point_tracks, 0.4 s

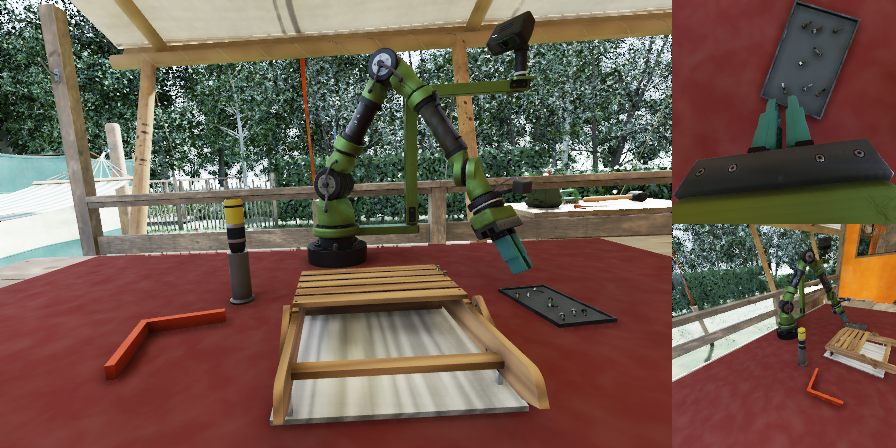R 364 82 615, 35 89 -29, -81 13 -57, 12. Camera 243, -5 -99 -16
0: (489.4, 211.1, 0.649)
1: (523.2, 262.8, 0.624)
2: (515.6, 266.2, 0.605)

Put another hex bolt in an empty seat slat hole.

0: (491.3, 216.8, 0.642)
1: (528.7, 267.9, 0.615)
2: (522.2, 271.6, 0.595)
